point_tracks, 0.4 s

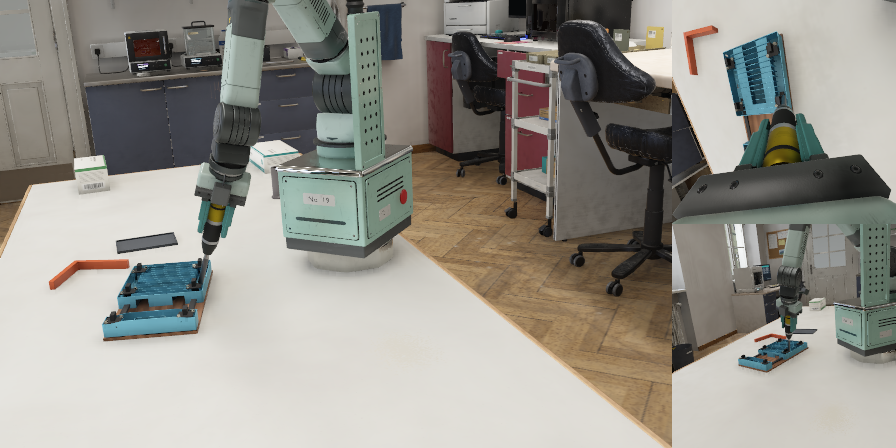R -237 6 1447, -27 82 50, 96 22 17, 34. Camera 1347, -6 -95 -30
0: (224.5, 172.9, 1.387)
1: (198.5, 222.9, 1.442)
2: (226.0, 228.9, 1.451)

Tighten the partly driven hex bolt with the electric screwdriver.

0: (227.6, 174.4, 1.383)
1: (208.7, 225.5, 1.443)
2: (219.2, 228.0, 1.446)
